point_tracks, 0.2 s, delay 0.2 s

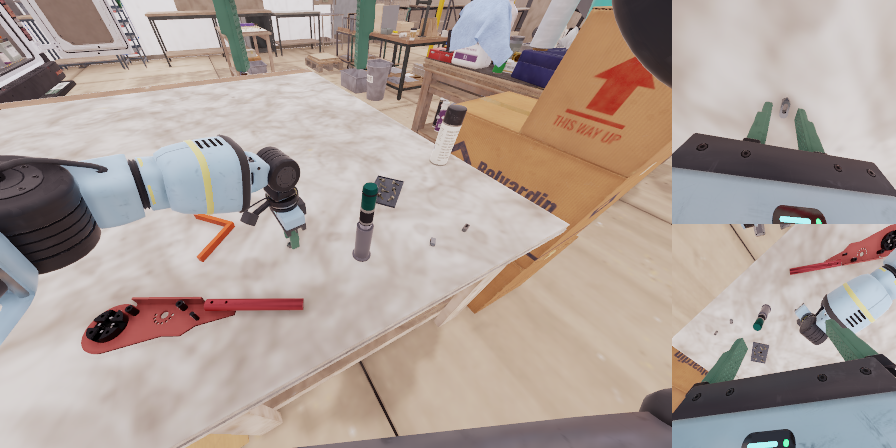R -35 -171 226, 0 69 72, -100 6 -5, 110. L -116 38 586, 0 70 72, -54 -61 59, 33. Base. Head -4 46. Camera 479, 0 -69 -72
0: (278.2, -185.6, 0.139)
1: (364.2, 52.3, 0.229)
2: (234.6, 54.8, 0.223)
10: (283.2, 202.8, 0.500)
11: (286.5, 231.4, 0.602)
12: (295.0, 244.4, 0.571)
base: (0.000, 0.000, 0.000)
head: (-0.078, 0.808)

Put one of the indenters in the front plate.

0: (278.1, -186.0, 0.139)
1: (364.2, 52.2, 0.229)
2: (234.5, 54.7, 0.222)
10: (283.8, 205.6, 0.506)
11: (287.0, 233.4, 0.608)
12: (295.4, 246.3, 0.577)
